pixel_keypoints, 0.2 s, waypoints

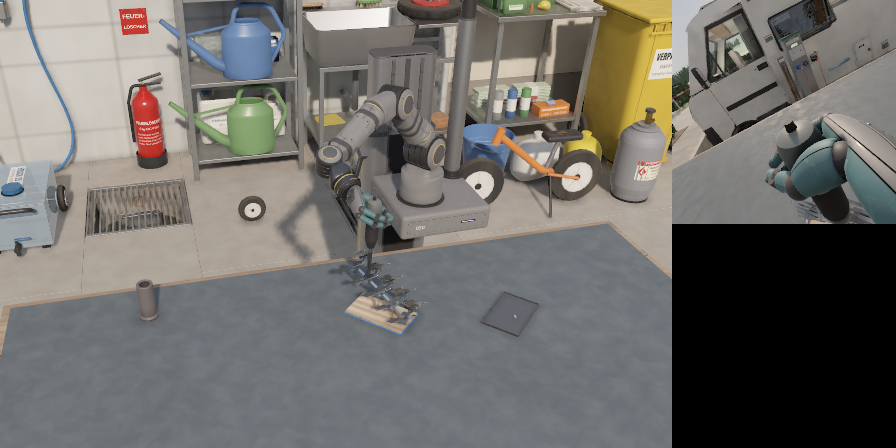R 120 -11 1599, 89 46 -3, -32 57 -75, 0, tips 13 32 103, 18 45 104, 3 41 104. Base. Camera 1843, 1 -86 -52

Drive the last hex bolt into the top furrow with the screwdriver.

R506449495553481495551488495t501503499i499496499m500500500
